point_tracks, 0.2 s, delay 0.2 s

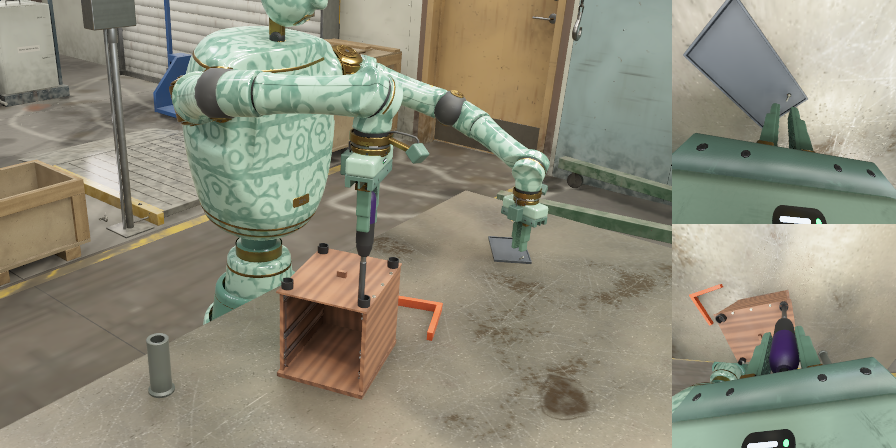R 51 -7 1177, -3 92 39, -34 36 -87, 31. L 473 54 1823, -3 92 39, 57 34 -75, 13. Base. Camera 809, 3 -92 -40
0: (369.5, 149.8, 1.129)
1: (370.4, 213.6, 1.199)
2: (361.3, 224.4, 1.155)
10: (524.8, 200.5, 1.776)
11: (523.4, 246.3, 1.810)
12: (513.5, 241.6, 1.835)
base: (0.000, 0.000, 0.000)

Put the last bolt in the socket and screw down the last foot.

0: (369.4, 145.6, 1.125)
1: (369.6, 210.6, 1.191)
2: (362.2, 219.4, 1.156)
10: (527.2, 199.5, 1.772)
11: (527.4, 244.4, 1.812)
12: (514.4, 241.8, 1.825)
